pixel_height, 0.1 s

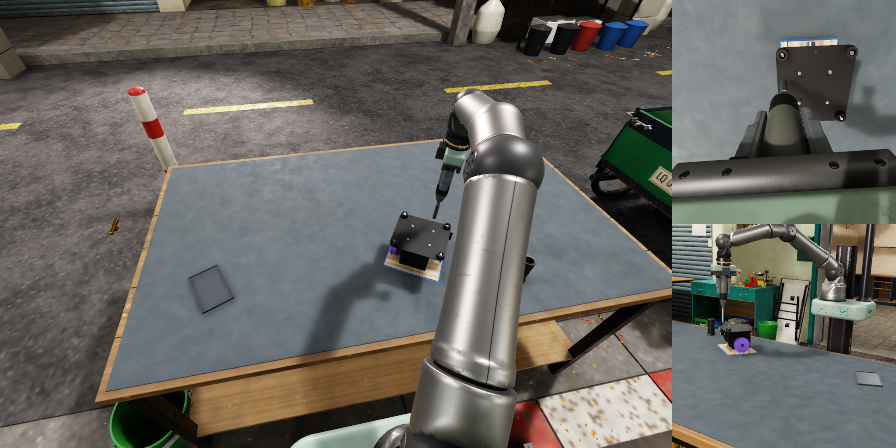R 308 557 713, -2 100 2, -33 1 -94, 35. Base. Camera 840, 0 71 70, 100 0 0

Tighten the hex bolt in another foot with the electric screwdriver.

R429177283500500501491 B500500500
